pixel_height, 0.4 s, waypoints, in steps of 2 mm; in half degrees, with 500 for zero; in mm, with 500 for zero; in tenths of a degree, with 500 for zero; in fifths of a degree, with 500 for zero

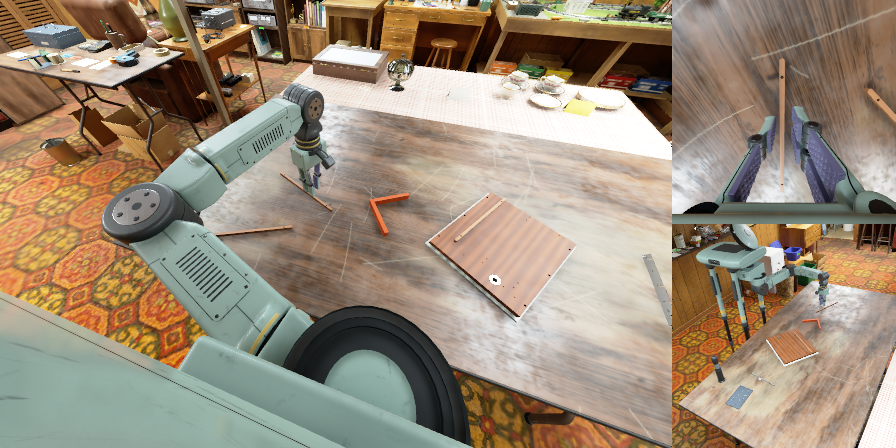R -71 483 505, 0 100 0, -68 0 -73, 20. Base. Head 19 53. Camera 1304, 0 80 60, 100 0 0

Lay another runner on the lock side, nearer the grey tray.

R303185393500500500500 B500500500
